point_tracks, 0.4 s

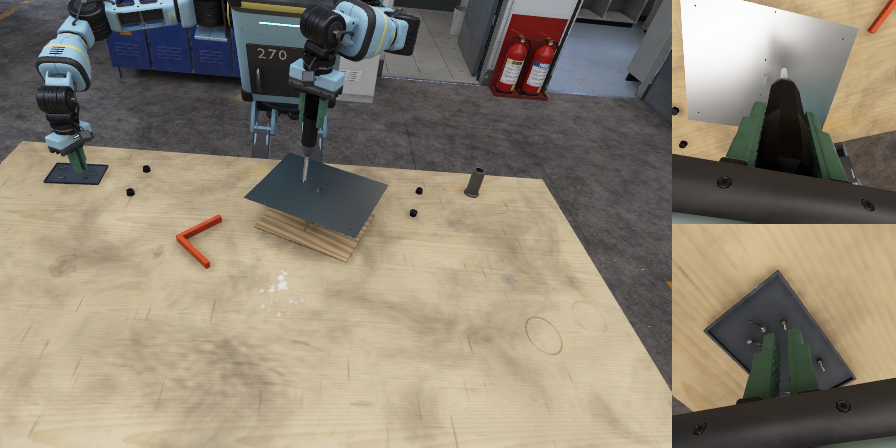R -732 -163 1300, -7 75 65, -34 60 -72, 9. L -56 -242 1044, -14 73 66, -89 -39 23, 33. Base. Camera 837, 10 -75 -65
0: (66.5, 129.0, 1.221)
1: (83.4, 163.6, 1.310)
2: (75.7, 168.7, 1.289)
10: (316.8, 67.9, 0.965)
11: (300.5, 114.1, 1.050)
12: (320.9, 121.8, 1.038)
base: (0.000, 0.000, 0.000)

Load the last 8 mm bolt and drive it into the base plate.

0: (67.4, 133.7, 1.230)
1: (83.4, 167.5, 1.320)
2: (75.6, 172.8, 1.298)
10: (323.6, 76.8, 0.966)
11: (315.8, 125.3, 1.048)
12: (323.3, 128.0, 1.042)
